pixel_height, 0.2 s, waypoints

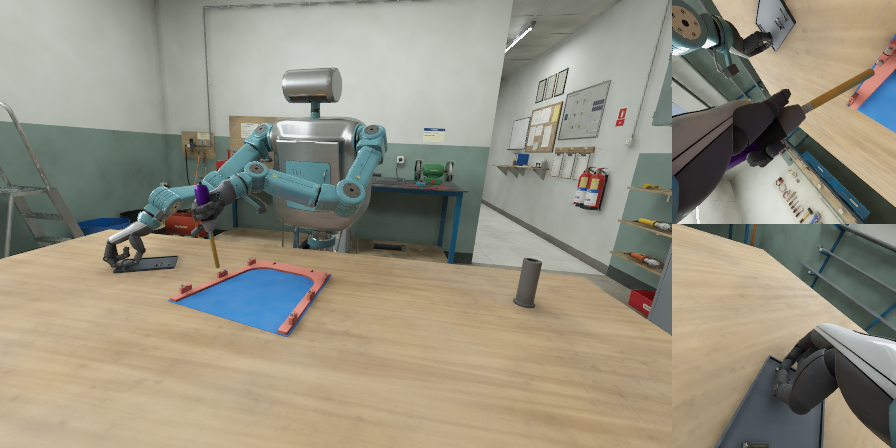R -581 352 802, 9 96 -28, -94 -1 -33, 0, tips 18 40 106, 19 52 108, 7 44 63. L -328 177 714, -1 25 -97, 96 -26 -7, 0, tips 66 -96 79, 21 -30 75, 5 -27 62. Base. Camera 353, 1 24 97, 100 -4 0

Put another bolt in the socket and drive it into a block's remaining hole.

R125267004t501506497i501494497m500500500 L195218176501500500501t499500501i500500492m500495495 B500500500
